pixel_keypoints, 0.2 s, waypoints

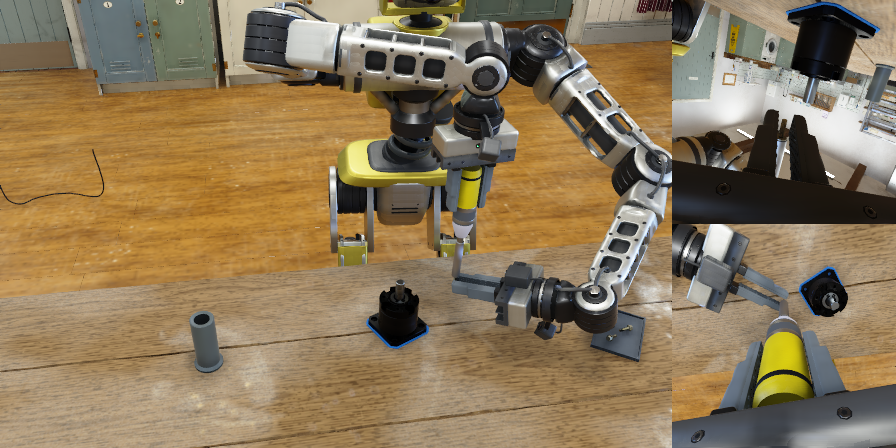R 198 -36 937, 0 82 58, -97 14 -19, 34. L 210 100 1026, -86 -12 50, -49 51 -71, 12. Base. Camera 1535, 0 -82 -57

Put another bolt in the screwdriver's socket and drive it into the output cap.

R633355504636459503609464505 L705608494628598495635581495
